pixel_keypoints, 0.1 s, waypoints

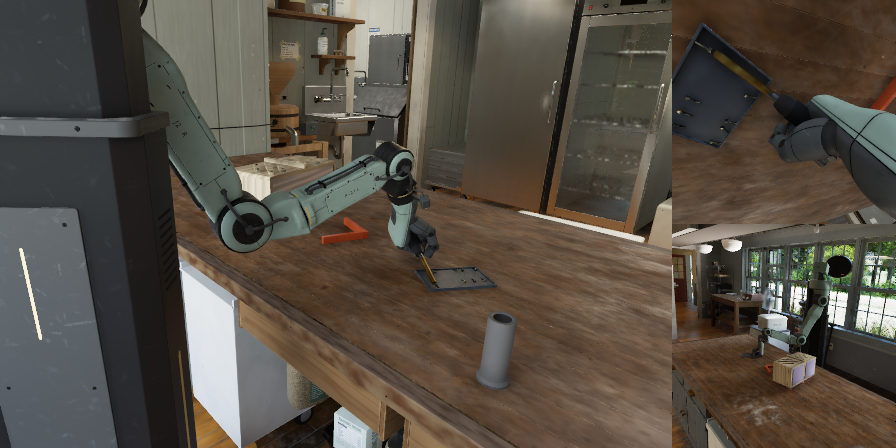R 241 48 1086, 81 35 47, -55 72 42, 0, tips 44 76 123, 27 49 78, 6 48 78, -13 45 71. Base. Camera 425, 2 -95 -32

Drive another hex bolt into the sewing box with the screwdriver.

R558502494595521500590530500t499503498i501507492m501508494r500506496
